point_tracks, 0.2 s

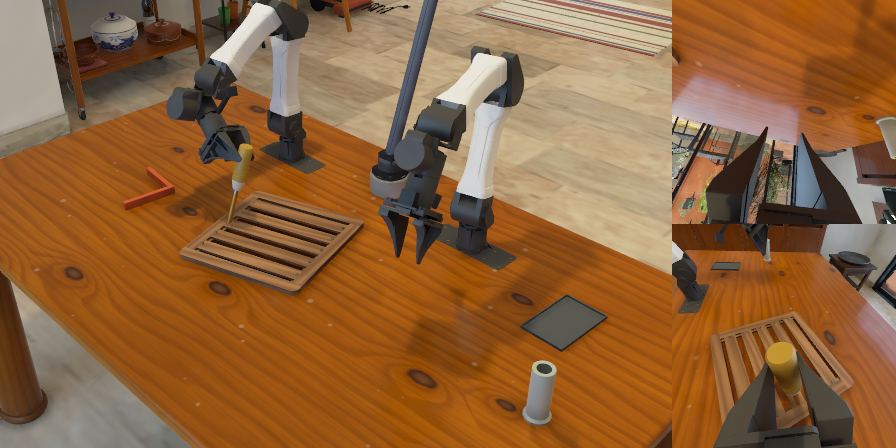R -201 -149 1821, 47 81 -36, -75 14 -65, 31. L 137 58 1546, -29 96 2, 85 27 -46, 40. Camera 1026, -2 -84 -54
0: (220.9, 113.7, 1.865)
1: (253.1, 154.1, 1.838)
2: (234.1, 156.2, 1.805)
10: (427.5, 192.5, 1.544)
11: (422.9, 258.6, 1.532)
12: (394.2, 249.3, 1.560)

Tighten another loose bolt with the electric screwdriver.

0: (232.0, 113.2, 1.869)
1: (259.1, 156.4, 1.840)
2: (244.3, 156.4, 1.812)
10: (427.5, 192.4, 1.544)
11: (422.8, 258.6, 1.533)
12: (394.1, 249.2, 1.560)
